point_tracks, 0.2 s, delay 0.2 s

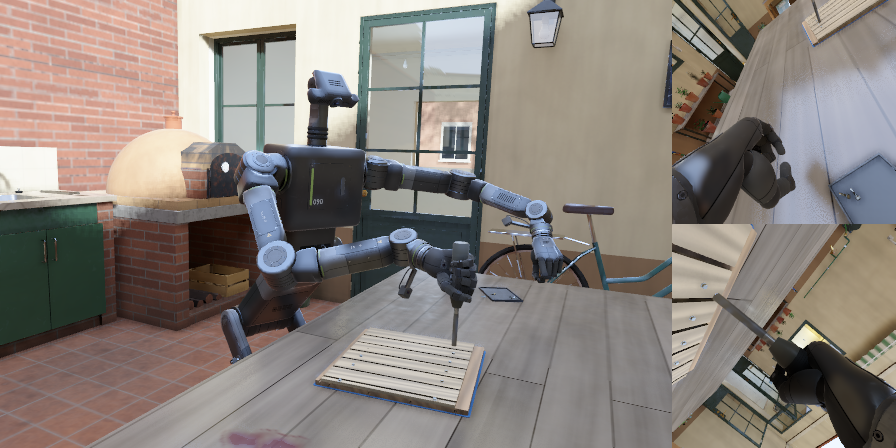R 255 133 1000, -4 23 -97, 98 18 0, 0, tips 35 63 102, 20 37 70, 5 35 70, -9 31 65, -21 30 63. L 602 175 1491, -5 99 14, 6 -13 99, 4, tips 17 -33 106, 18 -61 108, 7 -44 74, -10 -40 66, -21 -39 59. Base. Camera 1198, 3 -99 -14
0: (451.8, 270.4, 1.117)
1: (458.0, 289.0, 1.000)
2: (467.9, 290.7, 1.000)
3: (0.035, 0.063, 0.102)
4: (0.020, 0.037, 0.070)
5: (0.005, 0.035, 0.070)
6: (-0.009, 0.031, 0.065)
7: (-0.021, 0.030, 0.063)
10: (542.1, 242.2, 1.475)
11: (536.4, 280.9, 1.503)
12: (539.2, 282.9, 1.480)
13: (0.017, -0.033, 0.106)
14: (0.018, -0.061, 0.108)
15: (0.007, -0.044, 0.074)
16: (-0.010, -0.040, 0.066)
17: (-0.021, -0.039, 0.059)
base: (0.000, 0.000, 0.000)

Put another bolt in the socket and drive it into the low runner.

0: (451.8, 269.8, 1.117)
1: (458.0, 288.5, 1.000)
2: (467.8, 290.3, 1.000)
3: (0.035, 0.065, 0.101)
4: (0.021, 0.046, 0.055)
5: (0.006, 0.042, 0.057)
6: (-0.010, 0.043, 0.053)
7: (-0.021, 0.042, 0.048)
10: (537.6, 243.8, 1.477)
11: (533.2, 281.7, 1.511)
12: (531.3, 283.7, 1.491)
13: (0.017, -0.033, 0.107)
14: (0.018, -0.061, 0.107)
